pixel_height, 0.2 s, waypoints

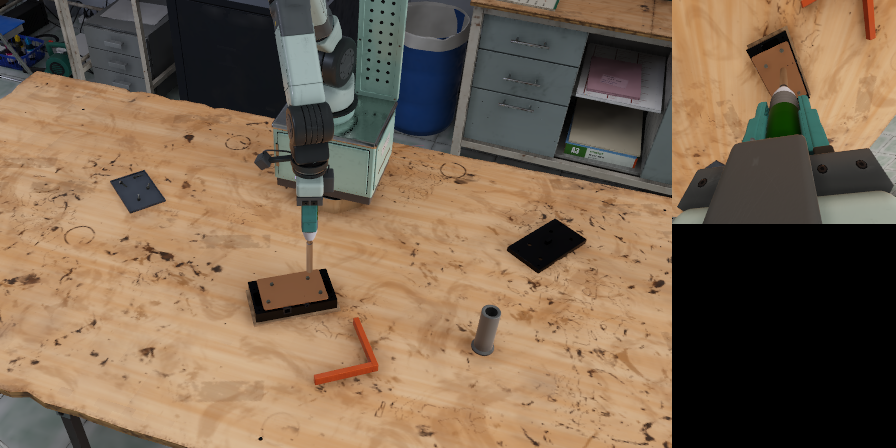R -30 910 1051, -1 100 1, 5 1 -100, 33. Camera 1161, 2 66 75, 100 -3 0

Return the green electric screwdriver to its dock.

R333218263500500500467
